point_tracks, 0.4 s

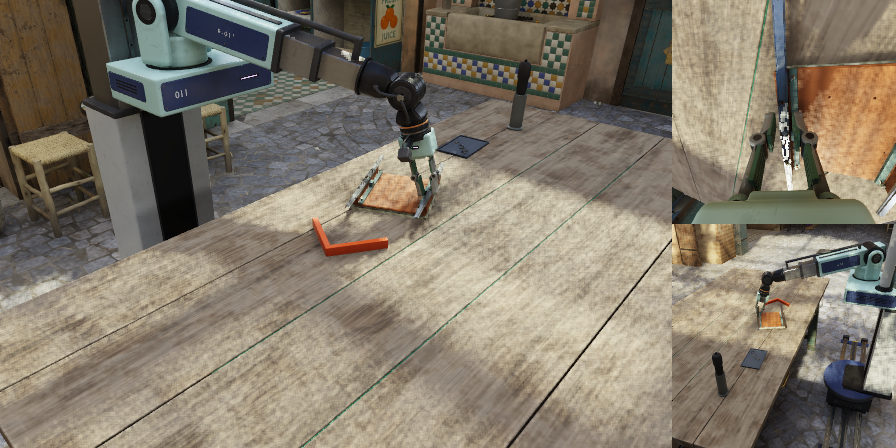R 211 -84 1271, 26 88 41, -89 6 44, 21. Base. Camera 610, 0 -87 -50
0: (415.9, 137.9, 1.223)
1: (435.1, 185.9, 1.262)
2: (417.9, 187.6, 1.281)
base: (0.000, 0.000, 0.000)

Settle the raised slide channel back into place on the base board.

0: (416.1, 139.6, 1.225)
1: (435.3, 187.5, 1.264)
2: (418.1, 189.1, 1.282)
